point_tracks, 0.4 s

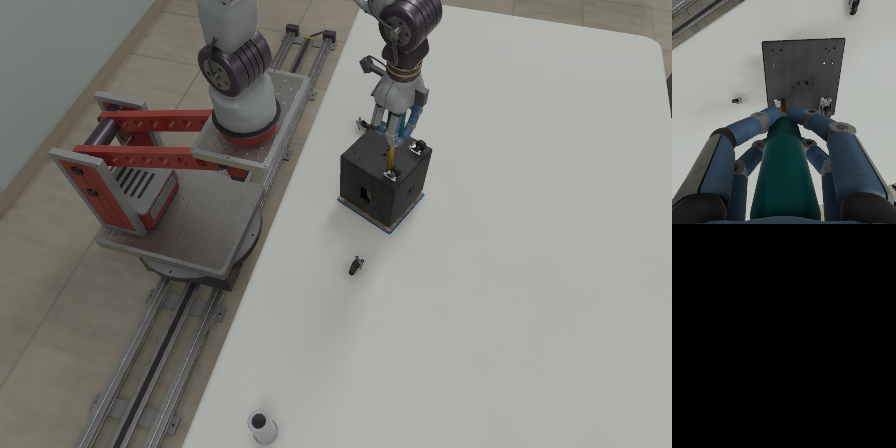R 116 -181 961, 1 54 84, 64 -65 41, 5, tips 19 -11 145, 18 11 145, -18 10 145, -18 -10 145. Base. Camera 1001, 0 -54 -84
0: (400.3, 83.9, 0.860)
1: (389.9, 134.9, 0.956)
2: (397.5, 127.5, 0.966)
3: (0.019, -0.011, 0.145)
4: (0.018, 0.011, 0.145)
5: (-0.018, 0.010, 0.145)
6: (-0.018, -0.010, 0.145)
base: (0.000, 0.000, 0.000)

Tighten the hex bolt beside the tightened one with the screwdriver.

0: (399.9, 85.4, 0.863)
1: (390.5, 135.3, 0.960)
2: (396.5, 129.5, 0.968)
3: (0.018, -0.001, 0.140)
4: (0.018, -0.005, 0.137)
5: (-0.018, -0.005, 0.138)
6: (-0.018, 0.005, 0.138)
